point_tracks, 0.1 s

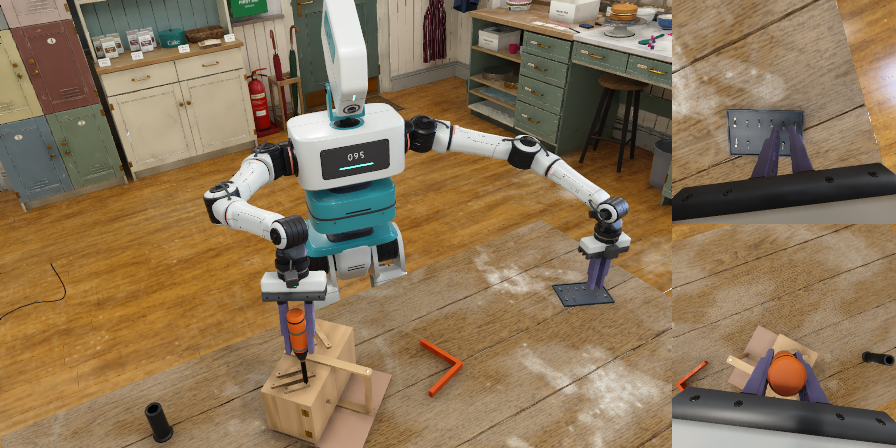R -77 262 1112, 6 95 31, -99 3 10, 37. L 777 178 1564, 8 84 54, 98 -18 13, 17. Base. Camera 1854, -8 -83 -55
0: (294.3, 294.6, 1.075)
1: (312.2, 345.5, 1.109)
2: (285.9, 345.8, 1.115)
10: (601.8, 249.9, 1.499)
11: (599.6, 281.2, 1.566)
12: (588.4, 283.5, 1.562)
base: (0.000, 0.000, 0.000)

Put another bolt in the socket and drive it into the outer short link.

0: (294.4, 296.9, 1.078)
1: (304.0, 347.6, 1.114)
2: (294.6, 347.7, 1.116)
10: (601.8, 250.1, 1.499)
11: (599.6, 281.3, 1.566)
12: (588.4, 283.6, 1.562)
